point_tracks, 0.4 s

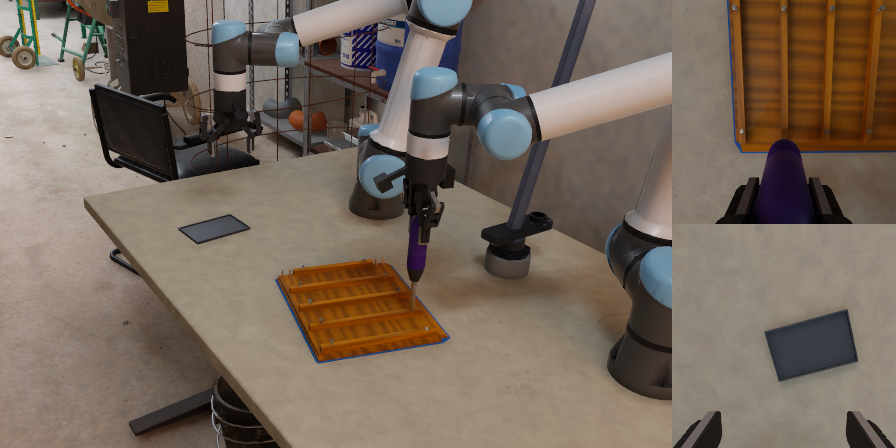R -250 -178 1733, -4 90 42, -92 14 -38, 84. L 157 7 1366, -4 90 43, -31 -42 85, 36. Camera 1547, 4 -90 -43
0: (229.0, 99.3, 1.683)
1: (251.0, 146.3, 1.753)
2: (208.8, 150.5, 1.714)
10: (424.5, 166.9, 1.314)
11: (412.6, 220.3, 1.390)
12: (424.7, 233.0, 1.342)

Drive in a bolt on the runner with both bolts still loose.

0: (229.0, 99.3, 1.683)
1: (251.0, 146.3, 1.753)
2: (208.7, 150.5, 1.714)
10: (425.0, 166.8, 1.314)
11: (414.1, 221.5, 1.385)
12: (424.1, 231.8, 1.346)
